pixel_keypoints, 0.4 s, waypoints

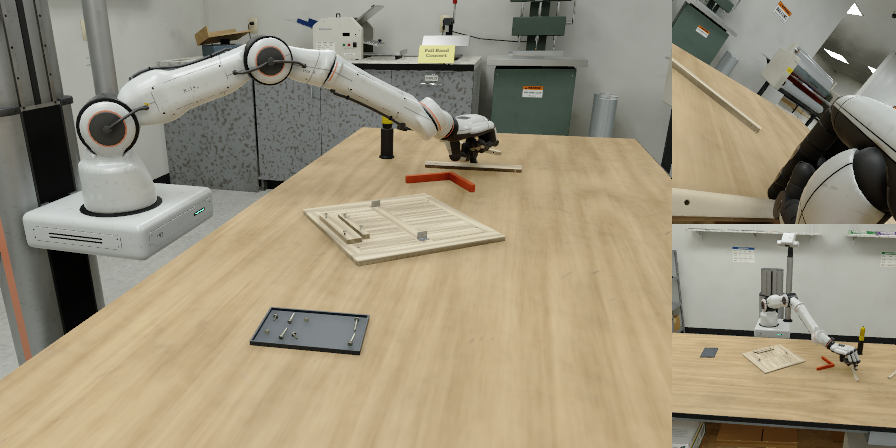R 390 -180 1595, 40 67 62, 62 -70 36, 0, tips 30 62 114, 25 67 177, 9 61 105, -14 57 94, -31 55 84. Base. Camera 1167, -1 -94 -34

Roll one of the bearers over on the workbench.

R626344501634399500639389501t500501500i500501500m500500500r500500500 B500500500
